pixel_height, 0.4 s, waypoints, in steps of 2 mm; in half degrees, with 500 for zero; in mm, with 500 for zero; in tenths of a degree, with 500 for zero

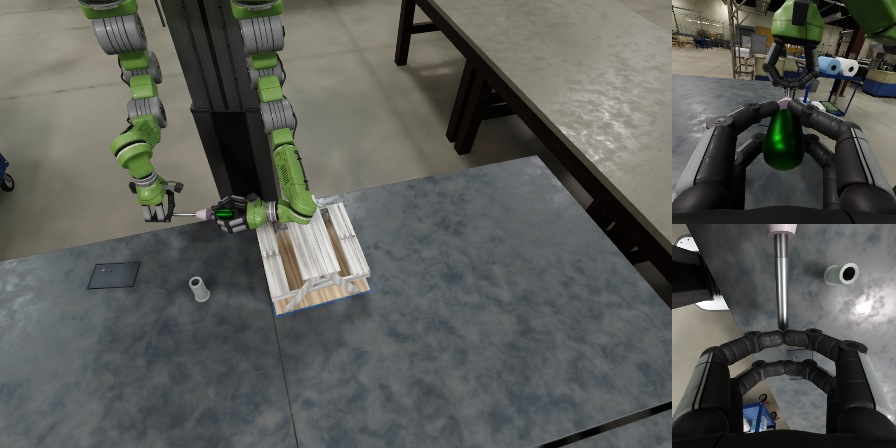R -503 910 753, 0 100 0, 1 0 -100, 0, tips 18 -6 130, 18 6 130, -18 5 129, -18 -5 129. L -349 905 752, -100 5 -5, -5 -11 99, 7, tips 21 11 142, 18 -13 143, -18 -8 142, -18 13 143. Base. Camera 1909, 0 78 62, 100 0 0

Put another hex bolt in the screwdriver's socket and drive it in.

R164215500500500500500t500499500i500502500m500501500r500499500 L216214502500500500493t496486492i500527485m500522486r500472484 B500500500
